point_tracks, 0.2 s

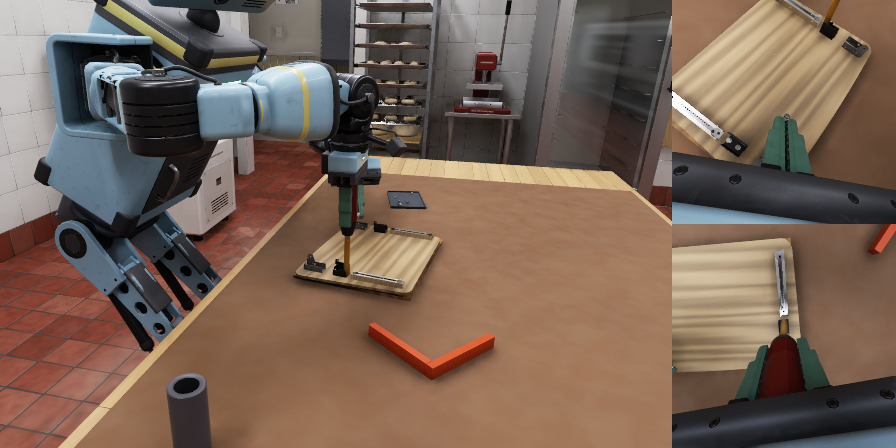R 21 -13 887, -2 94 34, -23 33 -92, 30. L 48 -25 1100, 6 95 -31, -100 4 -6, 2. Base. Camera 426, 2 -94 -35
0: (348.4, 148.4, 0.847)
1: (349.6, 211.2, 0.910)
2: (343.6, 220.2, 0.864)
10: (353.3, 161.8, 1.137)
11: (352.1, 211.9, 1.099)
12: (361.9, 211.5, 1.100)
base: (0.000, 0.000, 0.000)

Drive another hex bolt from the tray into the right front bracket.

0: (348.3, 151.1, 0.848)
1: (347.9, 216.3, 0.898)
2: (345.4, 219.9, 0.879)
10: (348.6, 171.2, 1.117)
11: (348.2, 221.5, 1.073)
12: (357.6, 221.2, 1.076)
